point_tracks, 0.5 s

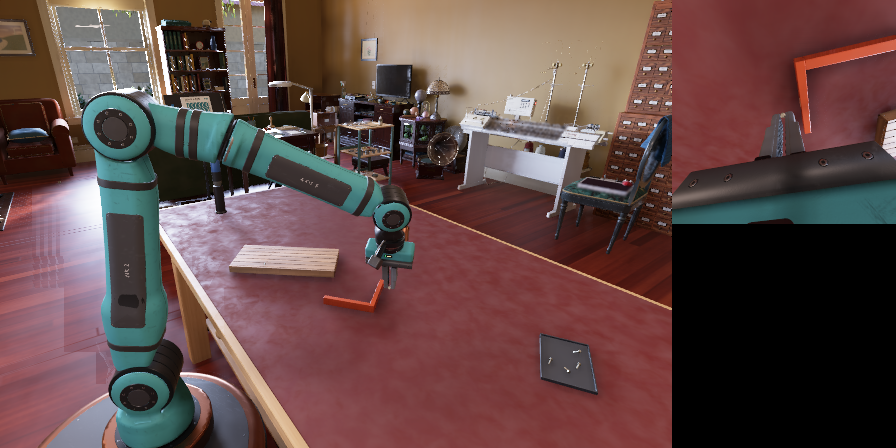R 137 149 997, 7 82 57, -96 -10 27, 6. Base. Camera 578, 0 -92 -38
0: (389.1, 244.4, 0.929)
1: (394.0, 282.4, 0.993)
2: (383.8, 281.0, 1.000)
base: (0.000, 0.000, 0.000)

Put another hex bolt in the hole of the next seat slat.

0: (344.1, 226.4, 1.010)
1: (348.1, 268.4, 1.051)
2: (339.8, 267.2, 1.058)
